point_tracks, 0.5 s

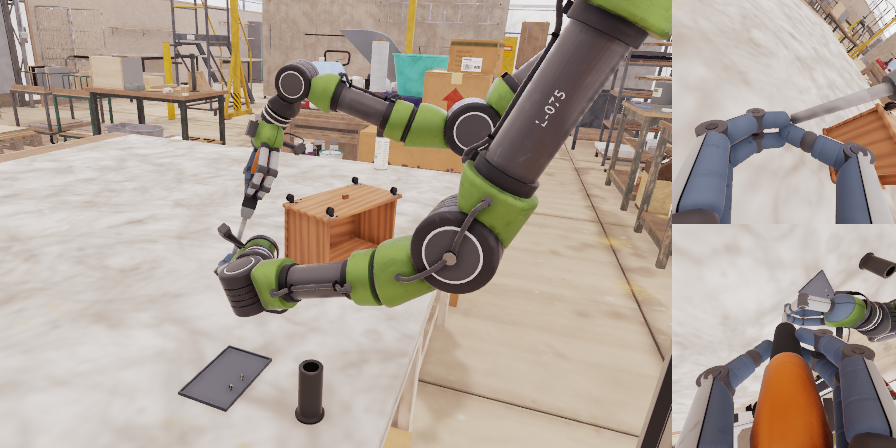R -170 -69 984, -27 96 -6, 52 9 -85, 19, tips 0 -18 145, 12 20 146, -12 17 147. L -206 73 977, -50 10 86, 61 -66 43, 0, tips 0 4 128, 12 -4 131, -12 -4 131. Base. Camera 565, 4 -93 -35
0: (267.6, 133.0, 0.991)
1: (247.9, 188.7, 1.000)
2: (255.1, 189.3, 0.967)
3: (0.000, -0.018, 0.145)
4: (0.012, 0.020, 0.146)
5: (-0.012, 0.017, 0.147)
10: (254.4, 256.6, 0.874)
11: (236.7, 255.8, 0.981)
12: (229.8, 262.7, 0.973)
13: (0.000, 0.004, 0.128)
14: (0.012, -0.004, 0.131)
15: (-0.012, -0.004, 0.131)
base: (0.000, 0.000, 0.000)

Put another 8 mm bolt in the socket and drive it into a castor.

0: (267.6, 132.6, 0.990)
1: (249.4, 188.5, 0.994)
2: (253.9, 188.9, 0.973)
3: (0.000, 0.001, 0.137)
4: (0.012, 0.002, 0.138)
5: (-0.012, 0.001, 0.141)
10: (254.6, 259.7, 0.874)
11: (237.0, 258.5, 0.982)
12: (229.9, 265.6, 0.973)
13: (0.000, 0.005, 0.129)
14: (0.012, -0.004, 0.130)
15: (-0.012, -0.003, 0.130)
